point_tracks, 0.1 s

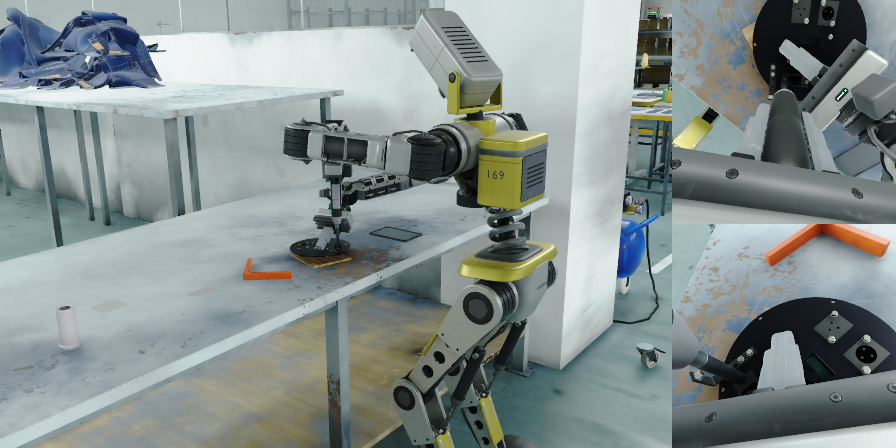R -45 62 2012, -39 76 -52, -87 -11 48, 0. L 4 -62 1972, 3 96 28, 14 -28 95, 30. Base. Camera 649, -3 -96 -27
0: (335.7, 213.6, 2.075)
1: (322.9, 244.4, 2.007)
2: (317.1, 243.6, 2.017)
10: (335.0, 160.8, 1.939)
11: (337.5, 199.5, 1.996)
12: (335.2, 203.8, 1.948)
base: (0.000, 0.000, 0.000)

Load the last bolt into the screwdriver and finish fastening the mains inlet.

0: (335.7, 214.1, 2.075)
1: (323.0, 245.0, 2.008)
2: (317.1, 244.2, 2.018)
10: (334.7, 162.6, 1.940)
11: (337.3, 201.6, 1.993)
12: (335.4, 205.1, 1.954)
